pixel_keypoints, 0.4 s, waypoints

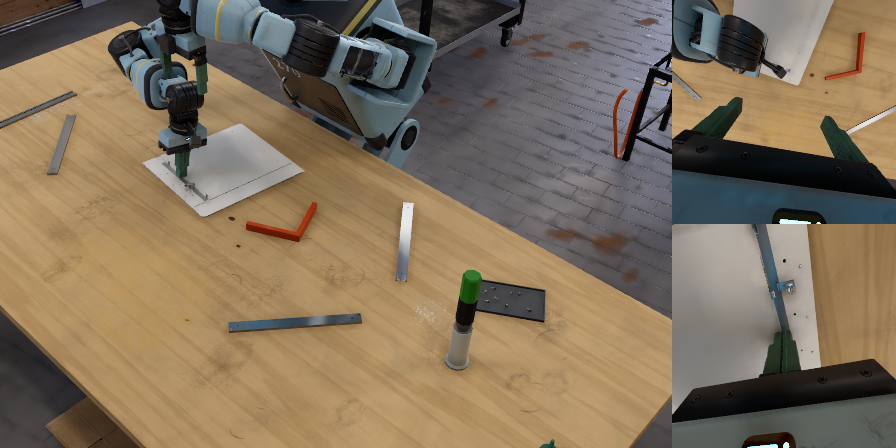R -388 -132 2105, -14 82 56, -75 28 -60, 0. L -331 -319 1833, -3 77 64, 72 46 -52, 110. Base. Camera 2036, 3 -77 -64

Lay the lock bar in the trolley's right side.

R349358501349420500344422502 L344207500 B501500500
